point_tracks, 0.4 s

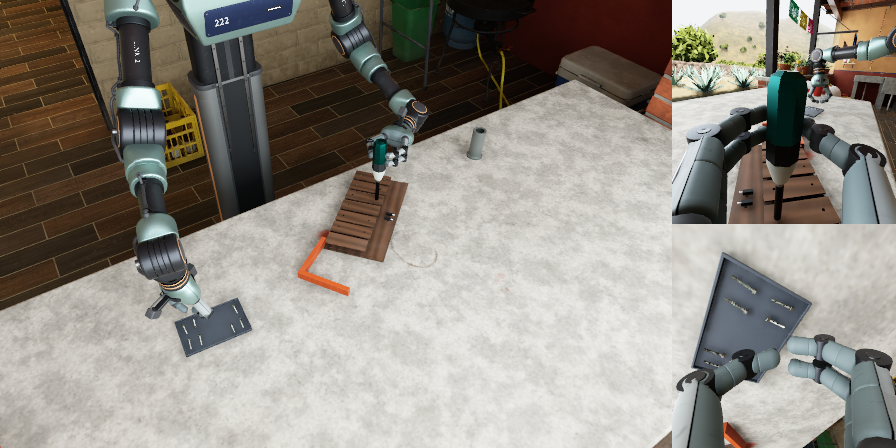R -311 184 1116, 0 54 84, -86 -43 27, 6, tips 0 -12 130, 12 11 131, -12 11 131. L 114 -173 1312, -46 57 -68, -89 -33 32, 27, tips 0 23 145, 12 -21 147, -12 -21 146. Base. Camera 964, 0 -71 -70
0: (177.3, 283.5, 1.015)
1: (196.1, 310.7, 1.113)
2: (186.8, 305.0, 1.120)
3: (0.000, -0.012, 0.130)
4: (0.012, 0.011, 0.131)
5: (-0.012, 0.011, 0.131)
10: (397.6, 133.5, 1.393)
11: (371.5, 152.5, 1.319)
12: (388.3, 157.7, 1.304)
13: (0.000, 0.023, 0.145)
14: (0.012, -0.021, 0.147)
15: (-0.012, -0.021, 0.146)
base: (0.000, 0.000, 0.000)

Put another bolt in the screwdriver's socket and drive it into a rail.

0: (178.1, 285.0, 1.019)
1: (196.7, 311.9, 1.116)
2: (187.3, 306.2, 1.123)
5: (-0.012, 0.010, 0.130)
10: (397.3, 133.5, 1.394)
11: (373.8, 153.6, 1.318)
12: (385.3, 157.2, 1.308)
13: (0.000, -0.005, 0.133)
14: (0.012, 0.002, 0.138)
15: (-0.012, -0.001, 0.139)
